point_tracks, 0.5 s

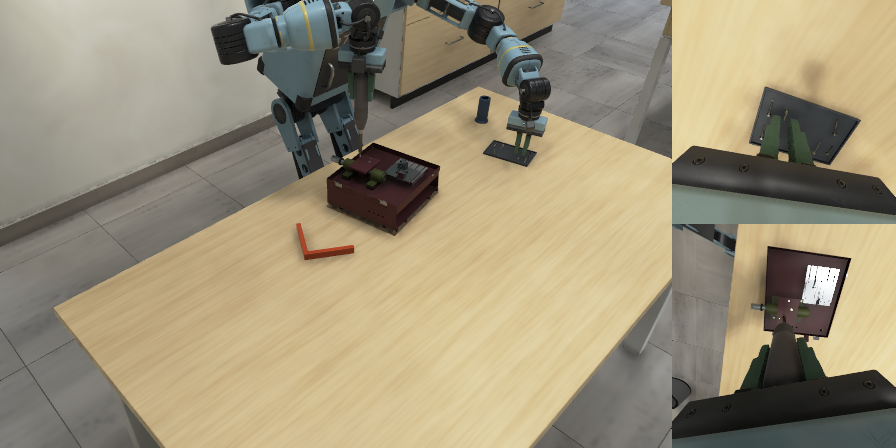R 65 -331 1492, 1 79 62, 96 16 -22, 36. L 592 -236 1868, 0 79 62, -90 -28 35, 12. Base. Camera 1768, 0 -78 -62
0: (361.4, 48.3, 1.418)
1: (349.8, 92.6, 1.498)
2: (371.1, 95.1, 1.486)
10: (527.5, 115.6, 1.793)
11: (514.7, 148.1, 1.873)
12: (524.8, 150.5, 1.862)
base: (0.000, 0.000, 0.000)

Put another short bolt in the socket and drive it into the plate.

0: (361.3, 54.2, 1.426)
1: (356.5, 98.7, 1.503)
2: (364.1, 99.6, 1.498)
10: (526.6, 120.0, 1.804)
11: (514.3, 152.2, 1.883)
12: (523.5, 154.4, 1.873)
